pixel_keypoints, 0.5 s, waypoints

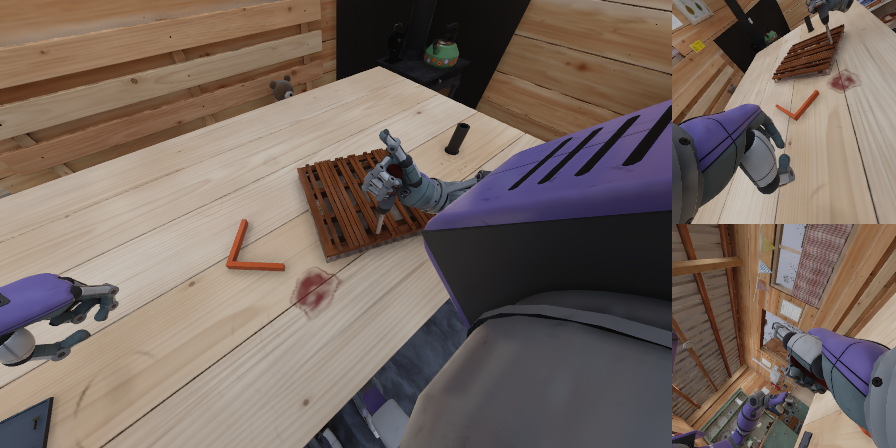R 57 -55 340, -64 39 -66, -65 -73 20, 0, tips 67 94 79, 21 33 70, 4 34 70, -11 33 66. L -340 146 319, -1 59 81, -39 74 -54, 4, tips 18 -33 106, 18 -61 107, 6 -44 74, -10 -40 66. Base. Head -38 55. Camera 488, 0 -58 -82

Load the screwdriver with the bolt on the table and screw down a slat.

R569421512540456515532442514t496502500i500501496m500503493r500503494 L159612500252666496272637503t500500500i500500500m500500500r500500500 B500500500 E503499
